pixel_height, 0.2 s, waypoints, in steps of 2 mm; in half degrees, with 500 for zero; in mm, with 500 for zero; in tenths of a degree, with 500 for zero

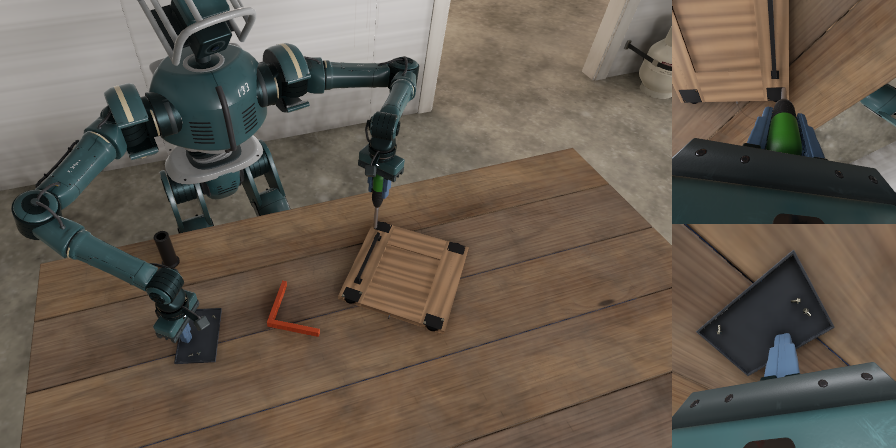R -360 1072 624, -1 100 0, -32 0 -95, 0. L 118 923 983, 0 100 -1, -81 0 59, 32. Base. Camera 1847, 0 73 68, 100 0 0

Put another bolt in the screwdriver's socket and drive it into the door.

R185336387500500500500 L378189462500500500468 B500500500
